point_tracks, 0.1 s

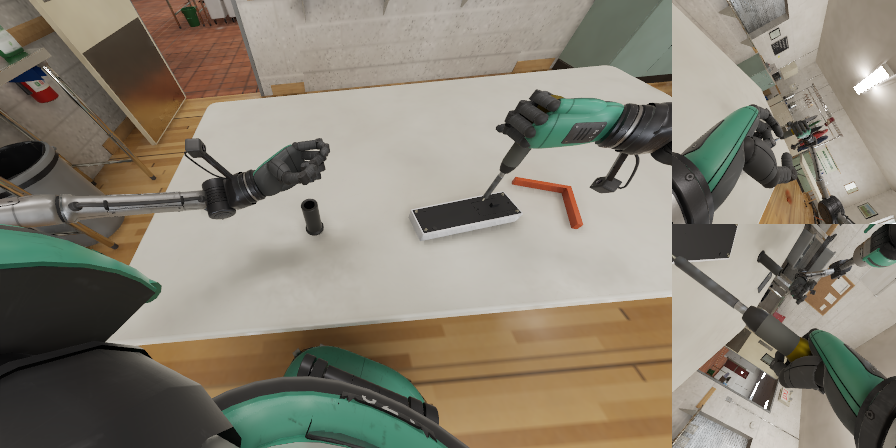R 316 -207 415, -35 -71 61, -92 37 -10, 0, tips 35 61 104, 20 35 71, 6 35 71, -9 30 66, -22 29 64. L -20 -106 383, 86 16 -49, -42 76 -50, 16, tips 17 -25 106, 17 -68 108, 6 -44 74, -10 -40 66, -21 -39 60. Base. Head 20 46. Camera 487, -6 -57 -82
0: (569.3, 143.5, 0.342)
1: (510.0, 109.5, 0.416)
2: (500.9, 112.9, 0.414)
3: (0.035, 0.061, 0.104)
4: (0.020, 0.035, 0.071)
5: (0.006, 0.035, 0.071)
6: (-0.009, 0.030, 0.066)
7: (-0.022, 0.029, 0.064)
10: (272.3, 159.3, 0.441)
11: (318.5, 167.4, 0.374)
12: (327.8, 154.4, 0.391)
13: (0.017, -0.025, 0.106)
14: (0.017, -0.068, 0.108)
15: (0.006, -0.044, 0.074)
16: (-0.010, -0.040, 0.066)
17: (-0.021, -0.039, 0.060)
base: (0.000, 0.000, 0.000)
head: (0.348, 0.804)

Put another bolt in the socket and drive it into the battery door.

0: (561.9, 152.3, 0.356)
1: (505.7, 118.4, 0.430)
2: (496.8, 121.7, 0.428)
3: (0.034, 0.064, 0.103)
4: (0.021, 0.044, 0.056)
5: (0.004, 0.045, 0.054)
6: (-0.011, 0.043, 0.053)
7: (-0.022, 0.039, 0.048)
10: (272.2, 159.4, 0.441)
11: (318.3, 167.5, 0.373)
12: (327.7, 154.5, 0.391)
13: (0.016, -0.026, 0.107)
15: (0.006, -0.044, 0.075)
head: (0.348, 0.805)
